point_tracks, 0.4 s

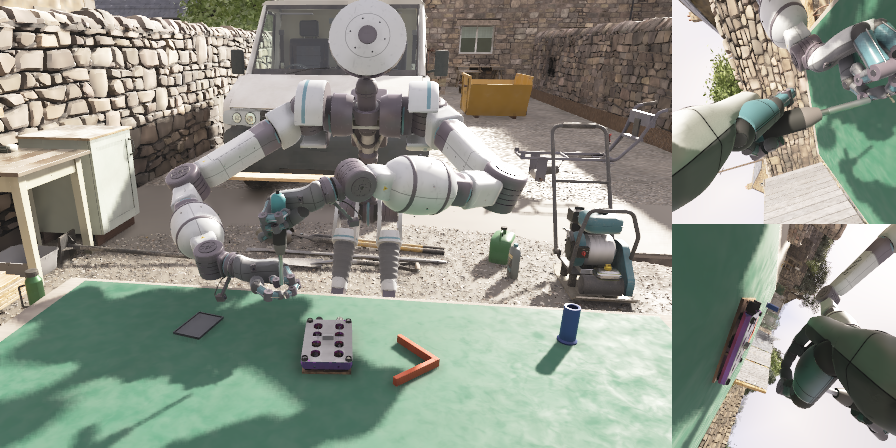R -123 171 1226, 46 38 -80, 89 -24 40, 0, tips 25 49 133, 28 67 136, 9 55 82. L -165 25 1120, -53 61 -58, 82 22 -52, 0, tips 85 -118 97, 30 -39 89, 7 -40 73. Base. Camera 689, 0 -95 -33
0: (266.0, 271.4, 1.322)
1: (279.8, 295.6, 1.222)
2: (287.5, 293.1, 1.230)
3: (0.025, 0.049, 0.133)
4: (0.028, 0.067, 0.136)
5: (0.009, 0.055, 0.082)
10: (291.7, 202.1, 1.191)
11: (263.2, 235.4, 1.115)
12: (256.4, 233.3, 1.126)
13: (0.085, -0.118, 0.097)
14: (0.030, -0.039, 0.089)
15: (0.007, -0.040, 0.073)
base: (0.000, 0.000, 0.000)

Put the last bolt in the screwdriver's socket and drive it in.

0: (265.9, 269.8, 1.320)
1: (280.1, 295.4, 1.223)
2: (287.8, 292.9, 1.231)
3: (0.026, 0.053, 0.131)
4: (0.028, 0.063, 0.135)
10: (289.4, 199.4, 1.186)
11: (260.8, 232.9, 1.111)
12: (254.0, 230.8, 1.122)
13: (0.083, -0.118, 0.098)
14: (0.031, -0.039, 0.083)
15: (0.007, -0.045, 0.071)
